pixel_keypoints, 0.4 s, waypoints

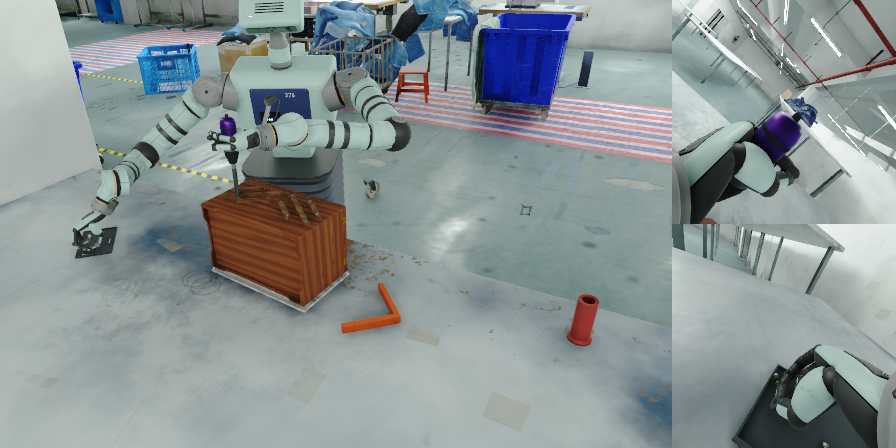R -687 75 1435, 12 98 17, -97 15 -20, 0, tips 15 35 89, 16 46 91, 6 38 53. L -290 -197 1168, -99 -8 9, 12 -52 85, 0, tips 11 -38 97, 17 -26 97, 5 -37 68. Base. Camera 750, -4 -87 -49

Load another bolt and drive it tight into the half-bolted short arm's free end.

R248473500263534500252537499t501509494i502491495m500499501 L424374500374366500371371500t514484493i503517487m500500494 B500499500
